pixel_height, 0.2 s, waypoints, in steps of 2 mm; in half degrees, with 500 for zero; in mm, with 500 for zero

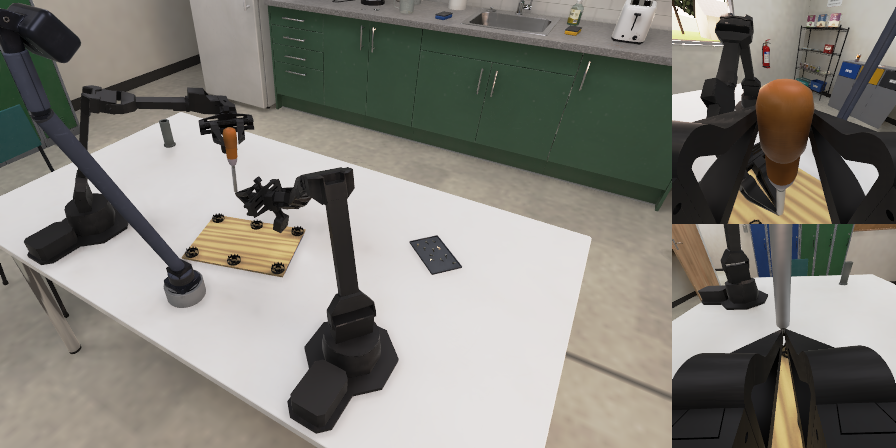R -282 735 1077, -87 25 42, 43 -1 90, 2. L -281 559 1072, 29 12 -95, -95 -2 -30, 37. Camera 1633, 0 62 79, 100 0 0

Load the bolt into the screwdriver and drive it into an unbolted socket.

R238195449500500500498 L231142537500487500495
